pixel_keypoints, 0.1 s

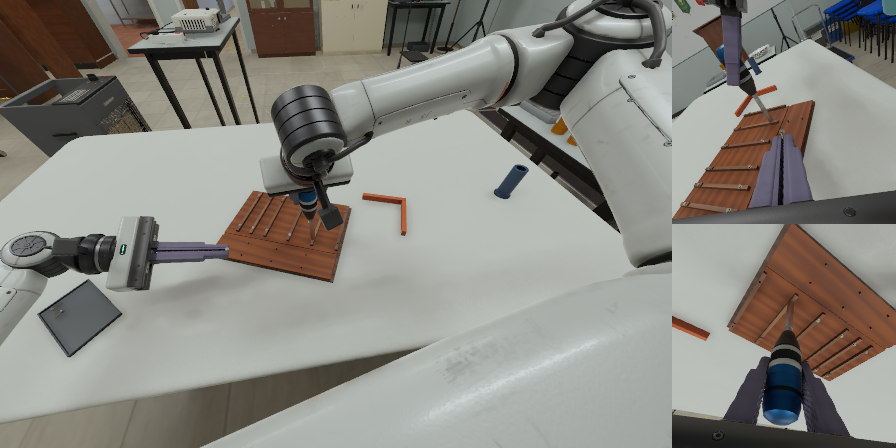R -62 -59 479, -13 14 98, -97 19 -16, 37. L -237 57 468, 91 3 42, 13 92 -36, 2. Base. Head -20 50. Camera 491, 0 -64 -77

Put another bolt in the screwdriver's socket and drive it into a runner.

R471428499481455498459460501 L329541522397539506398529504 B500500500
